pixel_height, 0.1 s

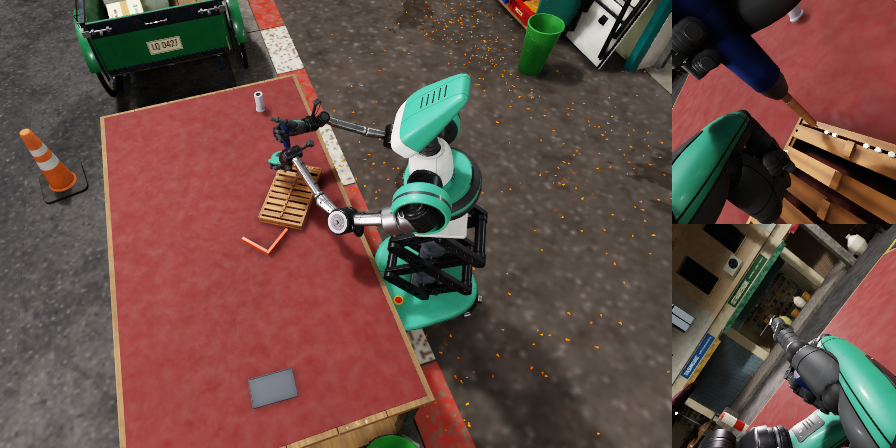R -245 1337 1320, -34 -9 -94, -94 -6 34, 0, tips 67 94 80, 22 46 82, 5 40 78, -11 37 71, -29 43 74. L -243 1517 1312, 1 100 0, 64 -1 -77, 0, tips 21 -44 81, 17 -48 125, 7 -43 74, -10 -40 66, -22 -39 59. Base. Camera 1579, -1 83 56, 100 2 0

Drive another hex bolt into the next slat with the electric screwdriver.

R278136249501500500500t498502500i499500496m500501494r500501496l500500499 L284169062500500500501t500500500i500499500m500500500r500500500l501500500 B500500500
